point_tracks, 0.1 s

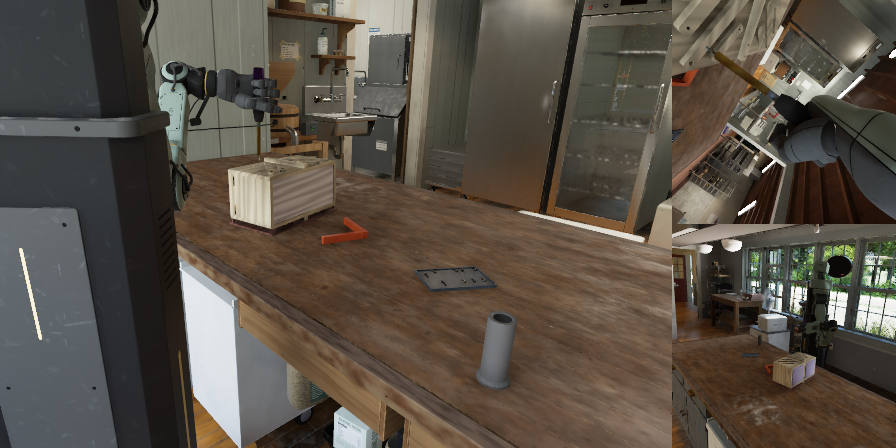R -142 -309 1113, 83 24 -50, 54 -18 82, 0, tips 44 76 123, 27 49 78, 7 48 78, -13 45 71. Base. Camera 425, 2 -95 -32
0: (242.6, 94.0, 1.172)
1: (275.4, 98.5, 1.104)
2: (280.5, 99.0, 1.121)
3: (0.044, 0.076, 0.123)
4: (0.027, 0.049, 0.078)
5: (0.007, 0.048, 0.078)
6: (-0.013, 0.045, 0.071)
base: (0.000, 0.000, 0.000)

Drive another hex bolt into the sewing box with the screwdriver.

0: (241.0, 98.9, 1.175)
1: (273.3, 104.2, 1.107)
2: (278.5, 104.4, 1.124)
3: (0.043, 0.078, 0.122)
4: (0.028, 0.055, 0.070)
5: (0.007, 0.055, 0.070)
6: (-0.014, 0.053, 0.065)
